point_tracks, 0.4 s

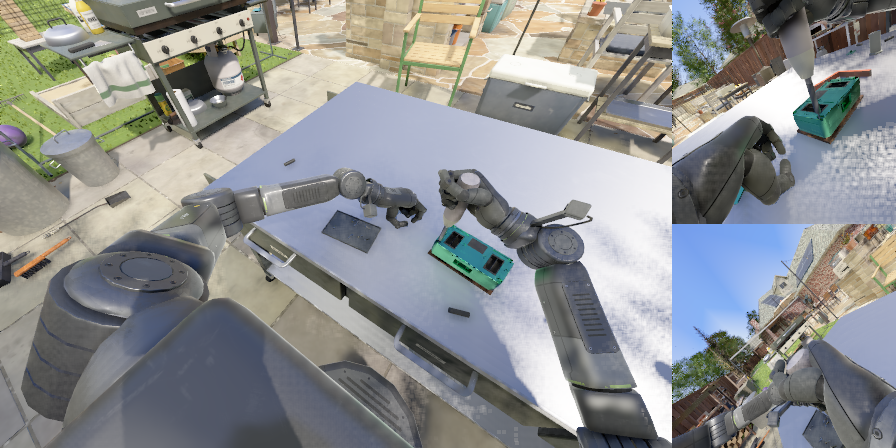R 184 -71 476, -100 -6 6, 9 -90 43, 0, tips 37 64 103, 20 35 73, 5 33 73, -9 28 70, -21 27 69. L 205 0 688, 41 68 61, -90 41 14, 1, tips 18 -35 106, 18 -59 108, 6 -43 74, -10 -40 66, -21 -39 59. Base. Head 36 50. Camera 589, -3 -61 -79
0: (495.6, 189.5, 0.468)
1: (431.2, 190.4, 0.472)
2: (430.4, 181.6, 0.480)
3: (0.037, 0.064, 0.103)
4: (0.020, 0.035, 0.073)
5: (0.005, 0.033, 0.073)
6: (-0.009, 0.028, 0.070)
7: (-0.021, 0.027, 0.069)
10: (398.0, 190.1, 0.615)
11: (405.4, 224.7, 0.689)
12: (412.4, 221.6, 0.686)
13: (0.018, -0.035, 0.106)
14: (0.018, -0.059, 0.108)
15: (0.006, -0.043, 0.074)
16: (-0.010, -0.040, 0.066)
17: (-0.021, -0.039, 0.059)
base: (0.000, 0.000, 0.000)
head: (0.621, 0.867)

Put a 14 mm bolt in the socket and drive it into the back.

0: (491.3, 196.7, 0.483)
1: (429.7, 195.0, 0.482)
2: (429.0, 186.6, 0.491)
3: (0.034, 0.074, 0.097)
4: (0.020, 0.044, 0.052)
5: (0.004, 0.041, 0.051)
6: (-0.011, 0.039, 0.048)
7: (-0.023, 0.040, 0.047)
10: (398.1, 190.0, 0.616)
11: (405.4, 224.6, 0.690)
12: (412.5, 221.5, 0.687)
15: (0.006, -0.044, 0.074)
